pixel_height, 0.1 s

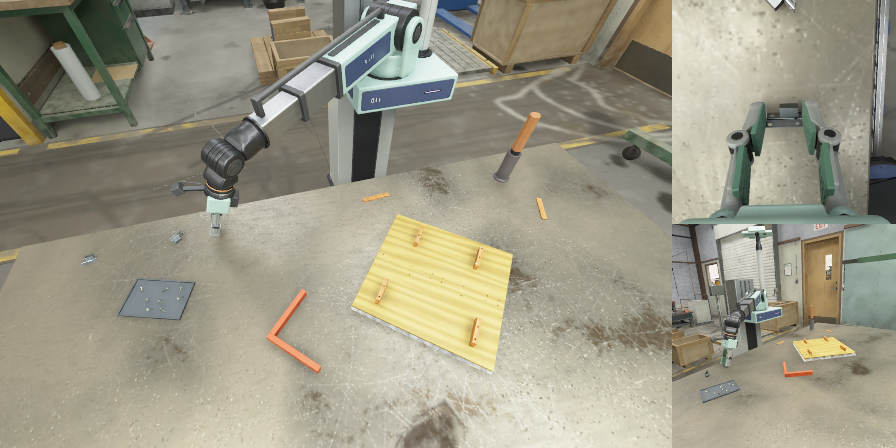R -336 640 524, -35 93 -8, -22 -1 97, 34. Base. Camera 670, -1 77 64, 100 1 0

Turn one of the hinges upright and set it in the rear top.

R216224029492500535494
